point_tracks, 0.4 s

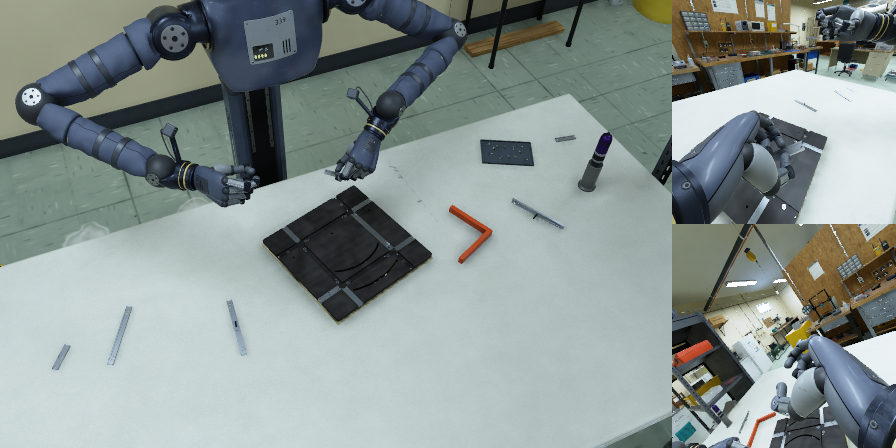R -165 -104 1431, 94 -14 30, 33 49 -81, 13, tips 17 27 106, 17 67 108, 7 44 74, -10 41 66, -21 39 60. L 1 -122 1685, -62 59 52, 4 -64 77, 2, tips 18 -35 107, 18 -59 107, 6 -45 63, -10 -43 56, -22 -42 51. Base. Camera 1369, 0 -64 -77
0: (201.6, 181.1, 1.395)
1: (256.1, 171.1, 1.444)
2: (259.7, 177.8, 1.417)
3: (0.017, 0.027, 0.106)
4: (0.017, 0.067, 0.108)
5: (0.007, 0.044, 0.074)
6: (-0.010, 0.041, 0.066)
7: (-0.021, 0.039, 0.060)
10: (365.9, 143.8, 1.623)
11: (335.4, 172.2, 1.694)
12: (335.1, 177.3, 1.677)
13: (0.018, -0.035, 0.107)
14: (0.018, -0.059, 0.107)
15: (0.006, -0.045, 0.063)
16: (-0.010, -0.043, 0.056)
17: (-0.022, -0.042, 0.051)
base: (0.000, 0.000, 0.000)

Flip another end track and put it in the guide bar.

0: (201.6, 181.1, 1.395)
1: (256.0, 171.1, 1.444)
2: (259.7, 177.8, 1.417)
3: (0.017, 0.028, 0.106)
6: (-0.010, 0.040, 0.065)
10: (362.1, 148.9, 1.637)
11: (339.2, 173.7, 1.729)
12: (336.8, 178.5, 1.716)
13: (0.018, -0.041, 0.103)
14: (0.019, -0.053, 0.104)
15: (0.006, -0.044, 0.063)
17: (-0.021, -0.041, 0.051)
